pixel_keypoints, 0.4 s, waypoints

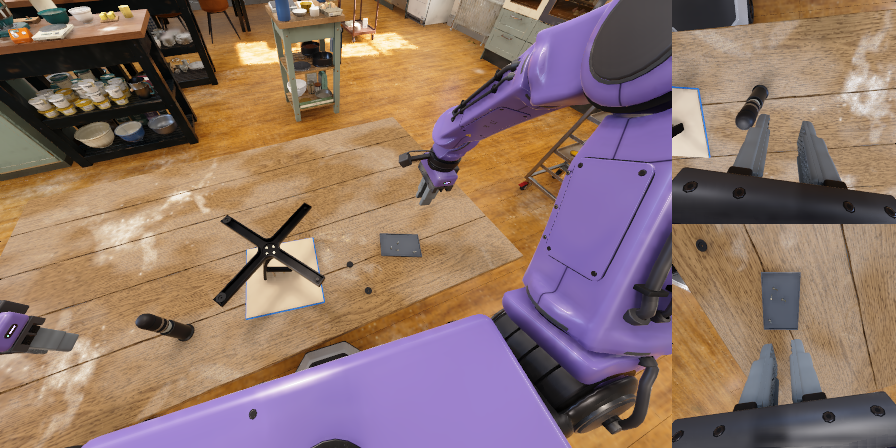R 247 -75 631, 0 56 83, -16 -82 55, 18. L -511 217 406, 0 56 83, -100 8 -5, 32. Base. Camera 749, 0 -56 -83

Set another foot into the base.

R579466538572514530562496534 L142663525210680520239675520 B500500500
